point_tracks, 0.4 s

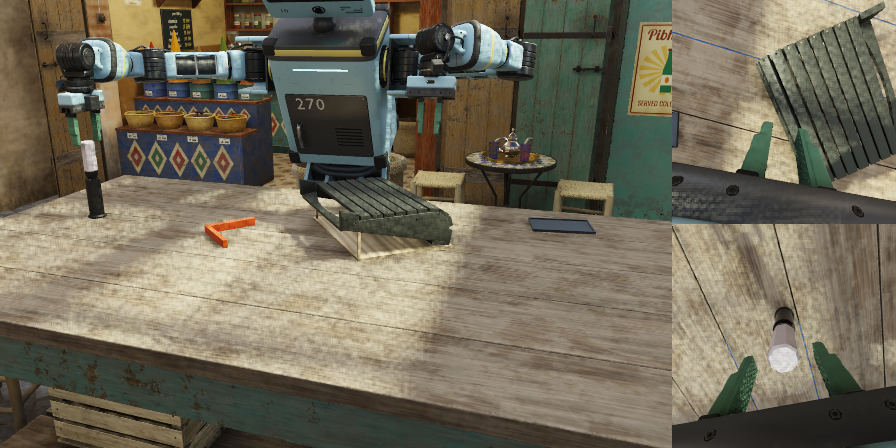R -654 -224 1589, 0 95 31, 38 -29 88, 62. L 220 -225 1438, -6 100 7, -96 -8 27, 26. Base. Camera 498, -1 -95 -32
0: (79.6, 91.2, 1.551)
1: (73.9, 140.4, 1.553)
2: (97.2, 135.1, 1.625)
10: (431.2, 77.1, 1.430)
11: (417.8, 127.8, 1.445)
12: (437.2, 128.5, 1.432)
base: (0.000, 0.000, 0.000)

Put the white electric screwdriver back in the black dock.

0: (76.9, 69.4, 1.535)
1: (71.2, 119.2, 1.537)
2: (94.8, 114.7, 1.609)
10: (431.2, 77.0, 1.431)
11: (417.8, 127.7, 1.445)
12: (437.3, 128.4, 1.432)
